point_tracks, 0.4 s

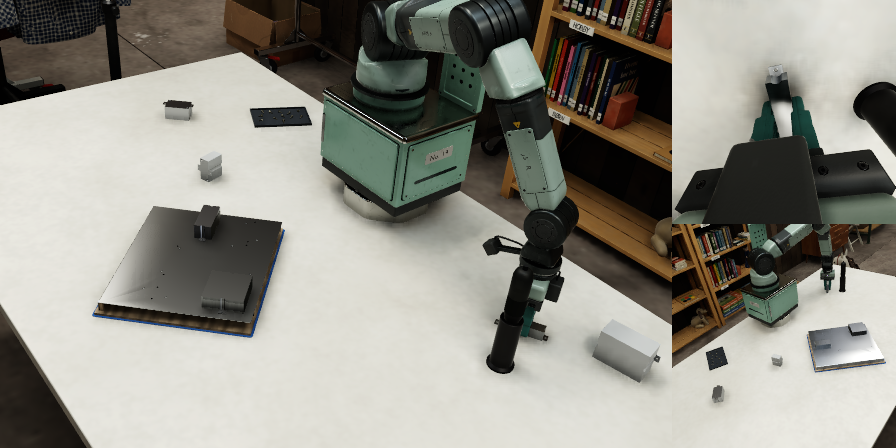R 335 179 1388, -7 82 57, -41 49 -77, 20. Camera 1687, 7 -82 -57
0: (536.5, 270.0, 1.320)
1: (524.4, 316.3, 1.403)
2: (519.3, 329.3, 1.373)

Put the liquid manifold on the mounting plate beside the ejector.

0: (535.3, 256.2, 1.307)
1: (522.0, 306.8, 1.382)
2: (519.3, 313.3, 1.367)
